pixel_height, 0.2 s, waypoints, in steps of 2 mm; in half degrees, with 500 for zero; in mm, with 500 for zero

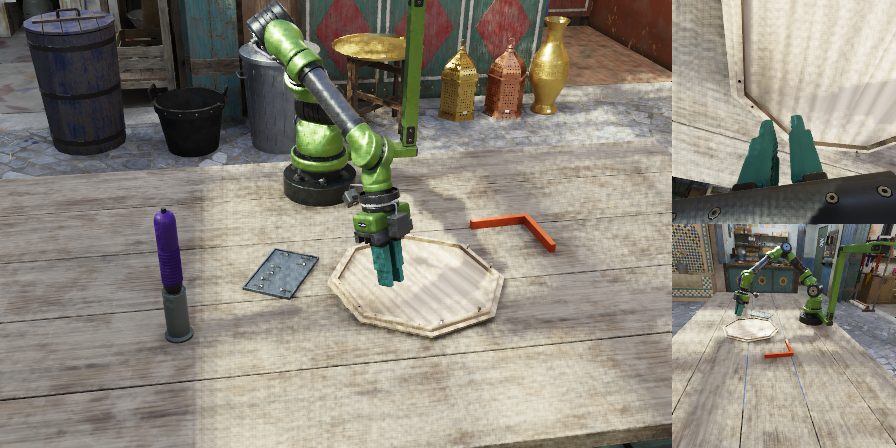R 99 690 1020, 16 95 -26, 72 7 70, 16. Camera 1527, 0 50 87, 100 -1 0

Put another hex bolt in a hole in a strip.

R371269420509493515497
